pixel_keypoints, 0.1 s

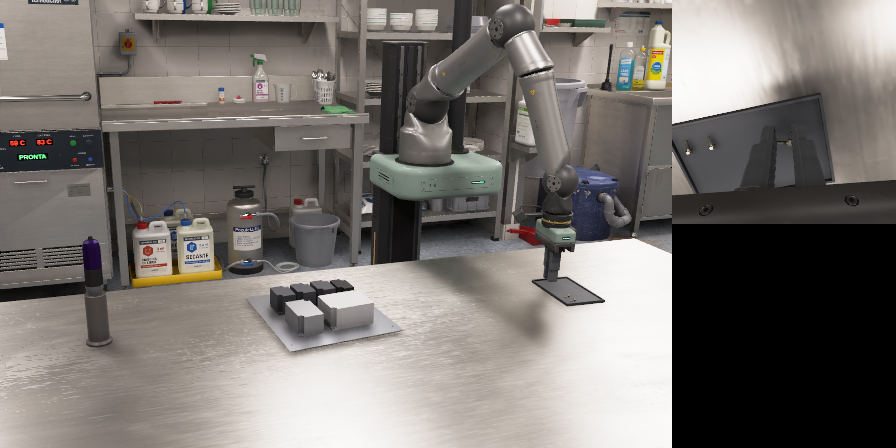R 498 118 1597, -1 96 28, -13 -28 95, 13. Base. Camera 595, 2 -96 -29

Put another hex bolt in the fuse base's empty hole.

R715505503713582505708576501
